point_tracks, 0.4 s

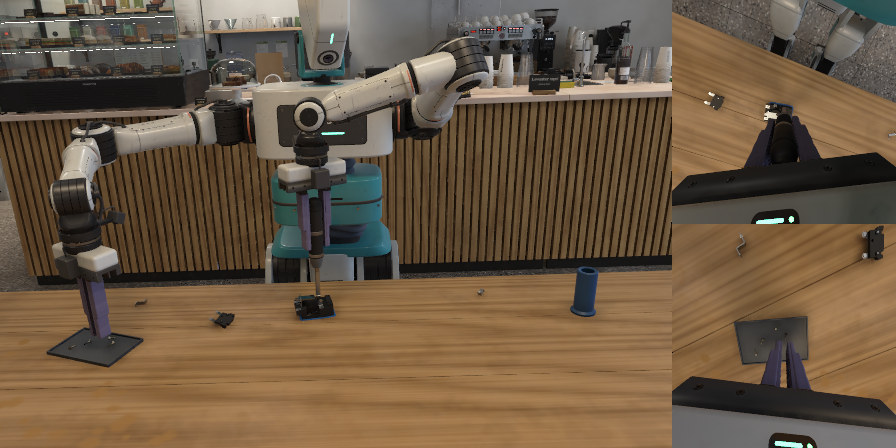R -442 197 1030, 4 94 33, 83 15 -53, 9. L -42 36 1130, 3 94 33, 88 -18 45, 31. Base. Camera 552, -4 -94 -33
0: (87.1, 269.3, 0.990)
1: (94.6, 325.9, 1.038)
2: (103.8, 329.8, 1.022)
10: (312.0, 183.9, 1.091)
11: (325.5, 237.9, 1.141)
12: (303.5, 242.8, 1.119)
base: (0.000, 0.000, 0.000)

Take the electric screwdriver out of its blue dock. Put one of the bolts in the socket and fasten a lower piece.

0: (87.0, 269.6, 0.990)
1: (94.4, 326.1, 1.038)
2: (103.9, 330.1, 1.022)
10: (312.2, 185.7, 1.092)
11: (323.5, 240.1, 1.140)
12: (305.8, 244.0, 1.122)
